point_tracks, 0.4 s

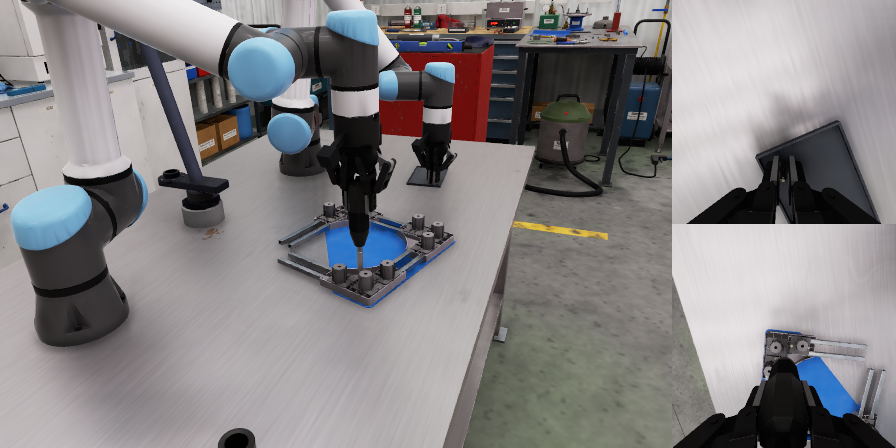R 40 -45 866, 5 90 44, -82 -21 53, 34. L 272 -137 1401, 1 92 40, -73 -26 64, 8. Camera 1283, -4 -90 -43
0: (355.6, 128.7, 0.814)
1: (371.5, 199.7, 0.852)
2: (345.1, 194.2, 0.880)
10: (435.2, 131.2, 1.354)
11: (428.3, 172.8, 1.410)
12: (436.7, 174.8, 1.392)

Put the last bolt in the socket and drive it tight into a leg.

0: (355.5, 129.5, 0.815)
1: (369.0, 200.2, 0.854)
2: (347.1, 195.7, 0.878)
10: (435.3, 131.6, 1.354)
11: (429.4, 173.4, 1.408)
12: (435.5, 174.9, 1.396)
